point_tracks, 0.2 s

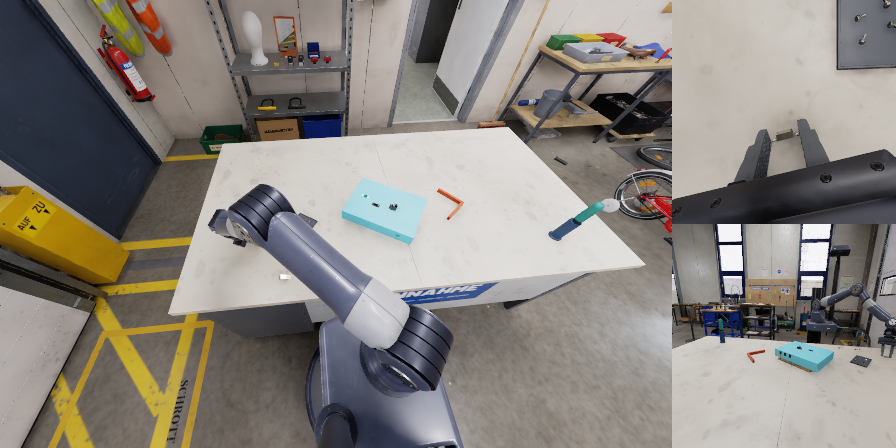R -329 66 901, 8 32 95, 97 19 -14, 34. Base. Head -6 54. Camera 801, 0 -59 -81
0: (238.8, 231.0, 0.788)
1: (247.1, 238.0, 0.905)
2: (259.5, 240.8, 0.897)
base: (0.000, 0.000, 0.000)
head: (-0.103, 0.941)

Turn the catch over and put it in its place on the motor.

0: (236.2, 238.5, 0.782)
1: (247.5, 238.5, 0.903)
2: (258.6, 241.0, 0.896)
